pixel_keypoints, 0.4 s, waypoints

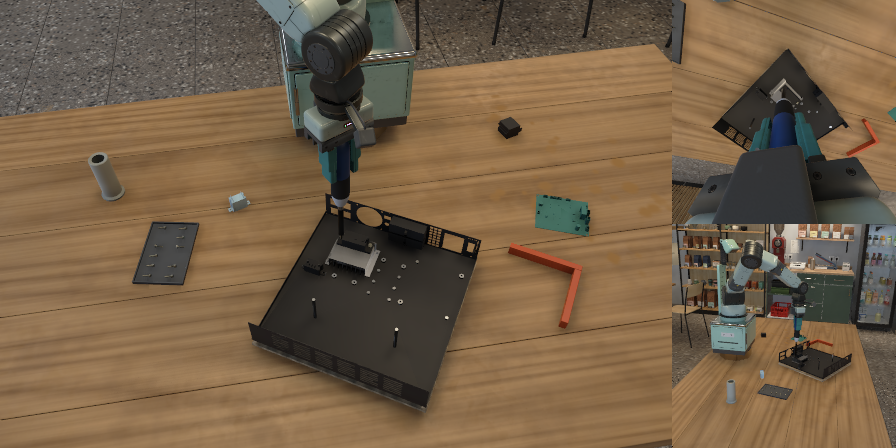R 7 -91 937, 2 65 76, 82 -45 35, 32. Camera 892, -2 -64 -76

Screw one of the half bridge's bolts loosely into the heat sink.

R499313489495407496505400484
